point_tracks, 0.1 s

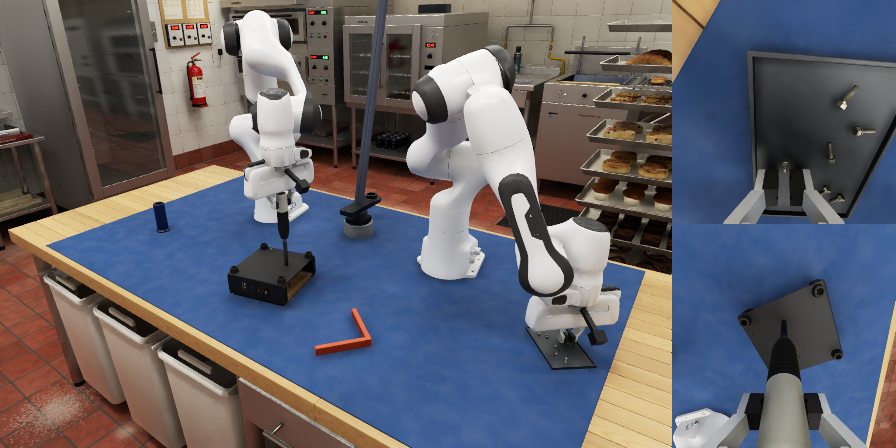R -143 -57 1269, 2 91 40, -73 29 -61, 30. L 529 257 1104, 3 91 41, -99 7 -9, 8. Camera 717, -3 -91 -40
0: (277.3, 156.9, 1.221)
1: (288.2, 198.8, 1.285)
2: (272.9, 203.8, 1.254)
10: (575.9, 290.4, 1.055)
11: (561.0, 336.1, 1.103)
12: (572.8, 334.9, 1.105)

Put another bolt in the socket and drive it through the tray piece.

0: (277.4, 158.8, 1.223)
1: (283.7, 201.8, 1.278)
2: (277.6, 203.9, 1.266)
10: (575.7, 291.2, 1.057)
11: (560.7, 336.9, 1.104)
12: (572.8, 335.7, 1.106)
